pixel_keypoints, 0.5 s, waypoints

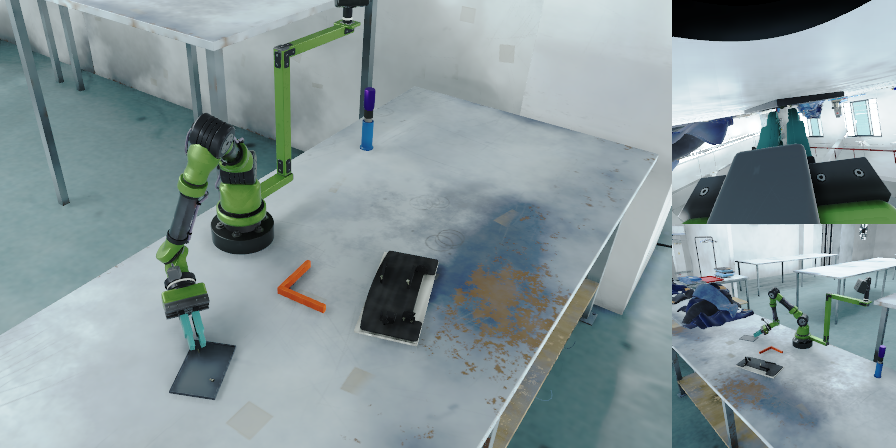R -299 252 1346, 34 85 -40, 91 -21 35, 12. Camera 1005, 3 -82 -56

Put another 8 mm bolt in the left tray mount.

R347603503357679505366675502
